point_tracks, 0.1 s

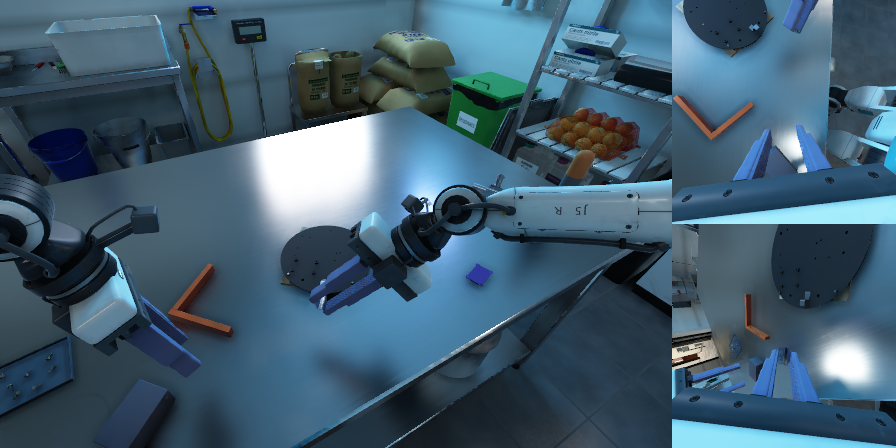R -20 126 517, -70 55 45, 69 67 26, 22. L -215 178 437, 27 71 64, 64 37 -68, 46. Base. Head 0 41. Camera 1304, 0 -75 -66
0: (378.7, 263.3, 0.463)
1: (314.2, 291.4, 0.512)
2: (332.0, 306.7, 0.523)
10: (118.5, 303.6, 0.360)
11: (187.9, 366.8, 0.415)
12: (173.7, 336.4, 0.459)
base: (0.000, 0.000, 0.000)
head: (0.001, 0.723)

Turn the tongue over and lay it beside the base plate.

0: (368.4, 264.4, 0.458)
1: (316.1, 302.2, 0.515)
2: (326.2, 306.7, 0.523)
10: (110.9, 313.6, 0.348)
11: (165.4, 383.1, 0.405)
12: (156.4, 344.3, 0.449)
head: (0.003, 0.722)
